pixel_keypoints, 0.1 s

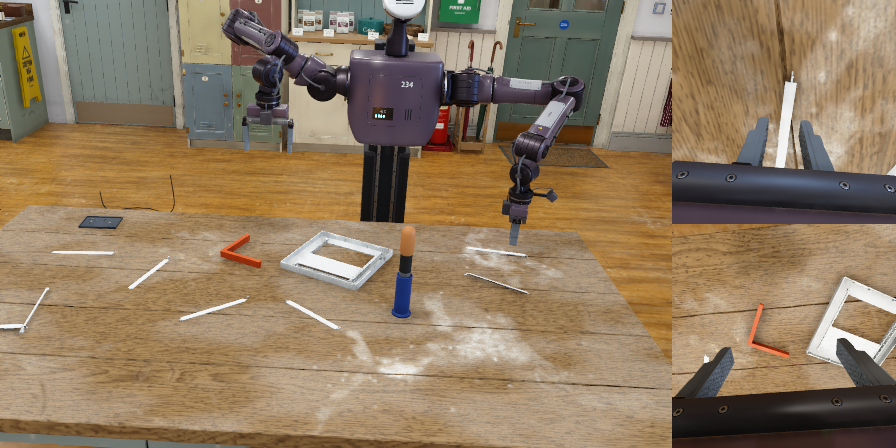R -192 -217 1789, -4 90 42, 100 5 -2, 110. L 524 42 1873, -3 90 43, -24 41 -88, 32. Base. Camera 862, 4 -91 -42

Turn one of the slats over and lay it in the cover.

R431322500409382500454386500 L683465500677526502677516498
